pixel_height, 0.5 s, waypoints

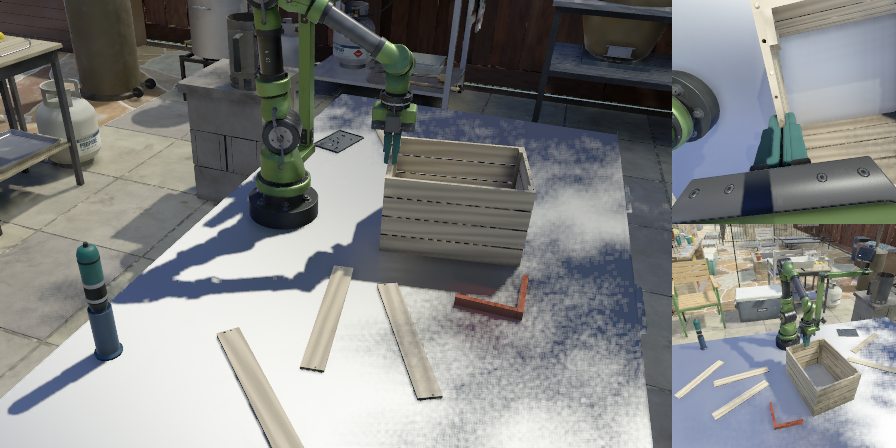R 143 566 1244, 0 100 0, 99 0 -16, 7. Camera 745, 2 51 86, 100 -3 0

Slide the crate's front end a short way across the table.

R388157177500500500537
